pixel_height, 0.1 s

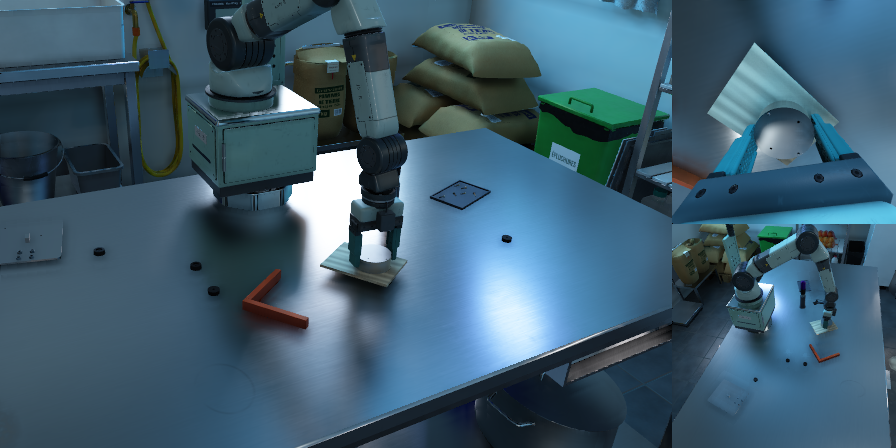R 115 702 1216, 0 100 0, 90 0 43, 73. Camera 749, 3 46 89, 100 -6 0

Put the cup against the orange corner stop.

R367258049500517500490
